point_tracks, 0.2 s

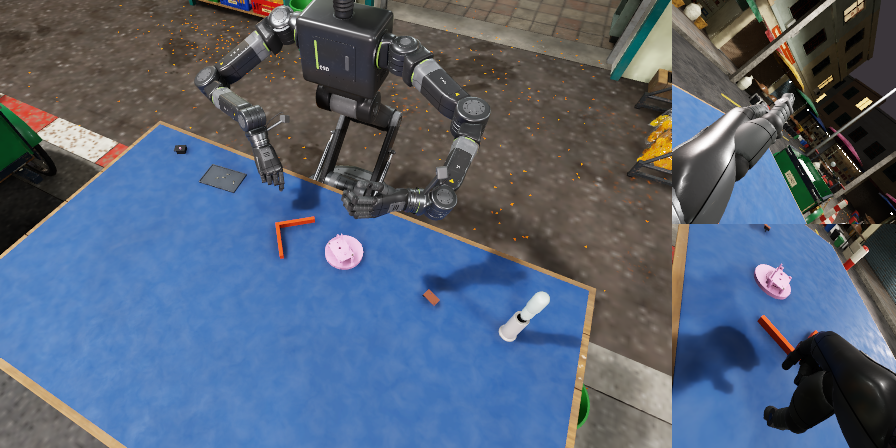R -199 -144 1314, 1 60 80, 46 71 -53, 34, tips 15 13 124, 15 80 125, 7 43 74, -10 40 66, -22 39 60. L 41 -105 940, -80 -54 25, 57 -58 58, 0, tips 64 -96 79, 23 -80 105, 5 -84 111, -13 -79 106, -31 -69 91. Base. Camera 1065, -1 -59 -81
0: (271.0, 154.2, 1.218)
1: (273.1, 175.3, 1.328)
2: (279.1, 185.7, 1.300)
3: (0.015, 0.013, 0.124)
4: (0.015, 0.080, 0.125)
5: (0.007, 0.043, 0.074)
6: (-0.010, 0.040, 0.066)
7: (-0.022, 0.039, 0.060)
10: (394.0, 205.5, 0.909)
11: (354.3, 177.3, 0.945)
12: (349.8, 181.5, 0.934)
13: (0.064, -0.096, 0.079)
14: (0.023, -0.080, 0.105)
15: (0.005, -0.084, 0.111)
16: (-0.013, -0.079, 0.106)
17: (-0.031, -0.069, 0.091)
base: (0.000, 0.000, 0.000)

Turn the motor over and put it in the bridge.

0: (258.9, 148.6, 1.233)
1: (263.3, 171.8, 1.338)
2: (266.3, 177.9, 1.321)
3: (0.016, 0.033, 0.121)
4: (0.017, 0.061, 0.122)
5: (0.007, 0.043, 0.071)
6: (-0.010, 0.040, 0.063)
7: (-0.021, 0.039, 0.057)
10: (394.1, 205.6, 0.909)
11: (354.4, 177.4, 0.945)
12: (349.9, 181.6, 0.934)
13: (0.064, -0.095, 0.080)
15: (0.005, -0.084, 0.112)
